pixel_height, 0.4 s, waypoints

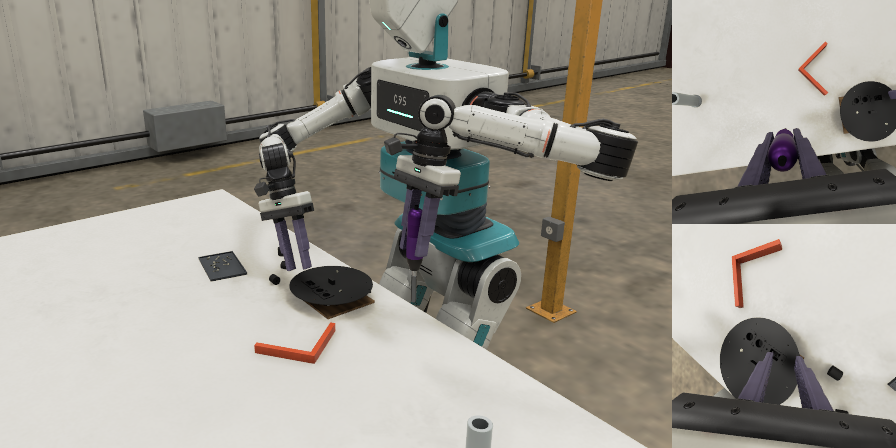R -100 672 1398, 19 94 -29, -80 32 51, 38. L 142 516 1146, -15 98 -9, -56 0 83, 33. Base. Camera 751, -1 38 93, 100 2 0

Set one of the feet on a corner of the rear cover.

R287260076500564461500 L413245237500500500490 B500500500
